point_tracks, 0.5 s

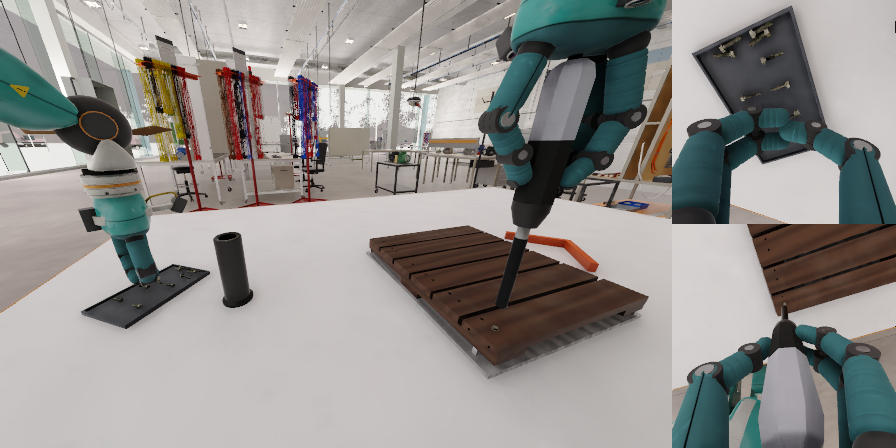R 181 -49 200, 3 94 34, 100 -5 6, 18, tips 0 -17 144, 12 19 146, -12 18 146. L -313 95 370, 0 94 34, 75 22 -62, 0, tips 0 5 129, 12 -4 130, -12 -2 129. Base. Head -4 20. Camera 246, 0 -94 -34
0: (586.6, -5.0, 0.159)
1: (517.9, 169.1, 0.199)
2: (558.6, 167.6, 0.201)
3: (0.000, -0.017, 0.144)
4: (0.012, 0.019, 0.146)
5: (-0.012, 0.018, 0.146)
10: (122.3, 210.6, 0.330)
11: (147.3, 282.5, 0.364)
12: (144.5, 277.9, 0.377)
13: (0.000, 0.005, 0.129)
14: (0.012, -0.004, 0.130)
15: (-0.012, -0.002, 0.129)
base: (0.000, 0.000, 0.000)
head: (-0.076, 0.348)

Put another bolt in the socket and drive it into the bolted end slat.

0: (587.1, -6.6, 0.158)
1: (526.0, 167.9, 0.199)
2: (551.3, 166.9, 0.200)
3: (0.000, 0.010, 0.130)
4: (0.012, -0.004, 0.137)
5: (-0.012, -0.005, 0.137)
10: (122.6, 204.9, 0.324)
11: (148.0, 278.4, 0.359)
12: (145.1, 273.8, 0.372)
13: (0.000, -0.001, 0.125)
14: (0.012, 0.001, 0.127)
15: (-0.012, 0.001, 0.127)
head: (-0.074, 0.348)
